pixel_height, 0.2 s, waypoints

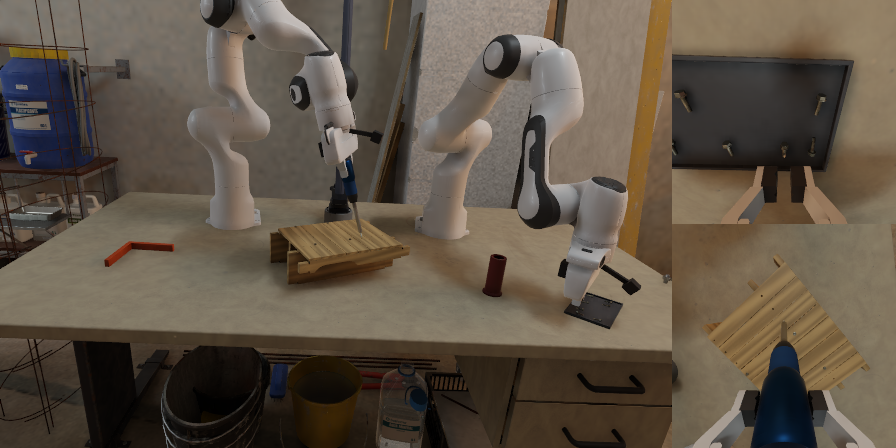R 38 238 1079, 27 96 -5, -25 2 -97, 37. L 598 484 916, 0 100 0, -65 0 -76, 10. Camera 515, 2 33 94, 100 -5 0

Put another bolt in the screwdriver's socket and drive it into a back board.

R345171272500500499490 L577302020500498499500
